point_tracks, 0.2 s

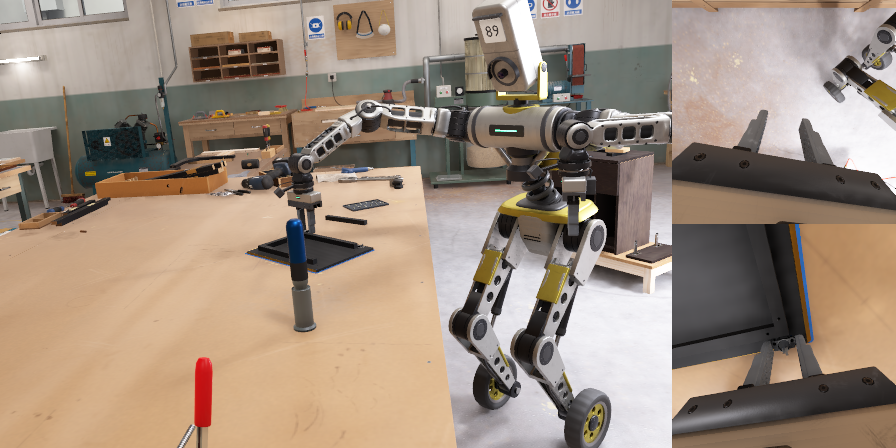R -90 15 1873, 9 96 26, -70 -13 70, 32. L 535 7 1339, 9 96 26, 34 -28 90, 45. Base. Camera 521, -8 -96 -26
0: (302.6, 190.8, 1.842)
1: (311.9, 228.9, 1.855)
2: (300.9, 226.8, 1.891)
10: (572.7, 173.8, 1.307)
11: (571.6, 222.0, 1.368)
12: (572.3, 230.1, 1.310)
base: (0.000, 0.000, 0.000)

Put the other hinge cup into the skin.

0: (302.8, 192.1, 1.843)
1: (311.4, 230.1, 1.858)
2: (301.8, 228.2, 1.890)
